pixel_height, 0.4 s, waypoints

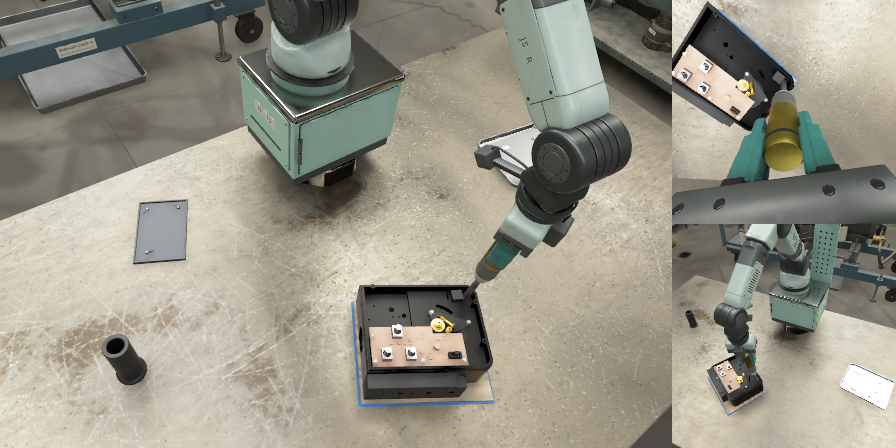R 290 581 408, 1 99 11, 58 -10 81, 32. Camera 829, 6 80 60, 100 -8 0

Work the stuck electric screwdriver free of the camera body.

R505247247497500501469
